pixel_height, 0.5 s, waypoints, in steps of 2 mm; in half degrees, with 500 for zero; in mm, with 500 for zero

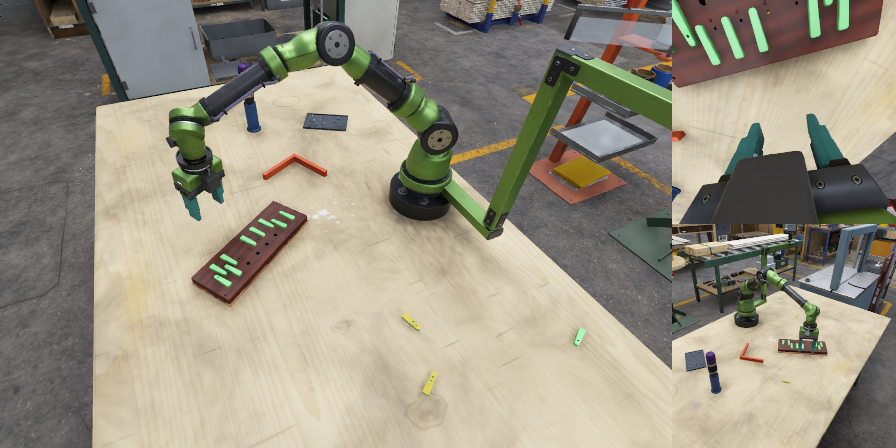R -294 579 618, -9 99 7, -56 1 -83, 58. Camera 1430, 1 72 70, 100 -1 0

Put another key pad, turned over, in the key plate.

R193174406508508512500
